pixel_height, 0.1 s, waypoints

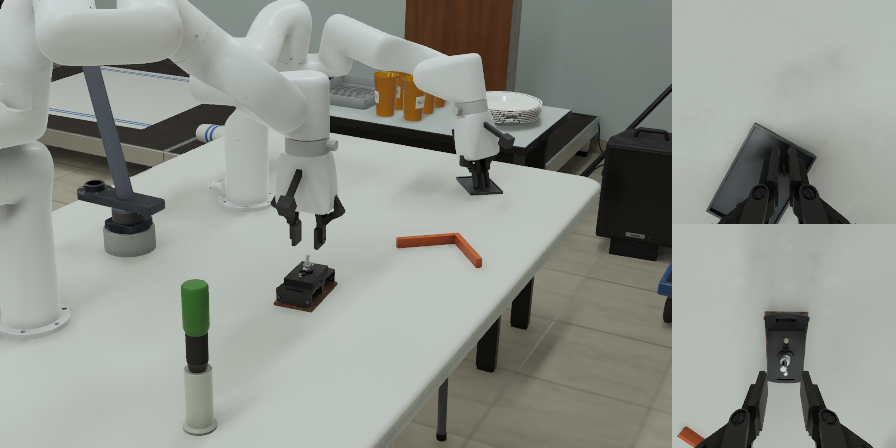R -37 665 1609, 1 100 0, -94 1 35, 34. L 345 752 2164, 18 96 -22, -77 -1 -64, 9. Camera 786, 1 37 93, 100 -2 0

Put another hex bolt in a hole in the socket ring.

R307232121 L480177033500501500501
